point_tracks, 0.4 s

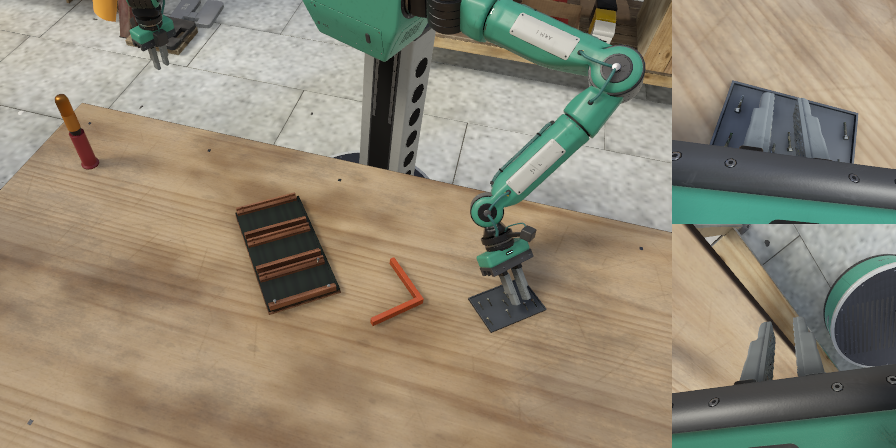R -498 -460 1625, -1 64 77, 68 -57 47, 18. L 408 161 1264, 37 92 8, -87 38 -31, 19. Base. Camera 1122, 0 -64 -77
0: (150.0, 23.7, 1.532)
1: (154.7, 64.7, 1.616)
2: (165.7, 58.9, 1.634)
10: (499.8, 246.0, 1.254)
11: (511.9, 299.5, 1.258)
12: (525.5, 292.1, 1.270)
base: (0.000, 0.000, 0.000)

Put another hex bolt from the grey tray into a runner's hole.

10: (505.4, 242.6, 1.258)
11: (515.6, 296.8, 1.256)
12: (530.0, 290.5, 1.267)
